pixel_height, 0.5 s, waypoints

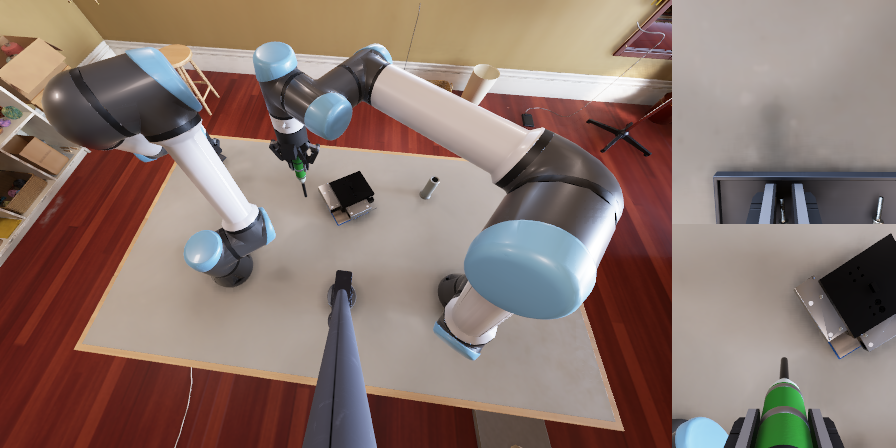R -109 518 434, 0 100 3, 99 0 -12, 31. L -561 813 711, 0 100 1, -51 1 -86, 10. Camera 842, 0 91 42, 100 0 0

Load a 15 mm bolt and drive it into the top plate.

R298162324500500500469 L212156041500500500501
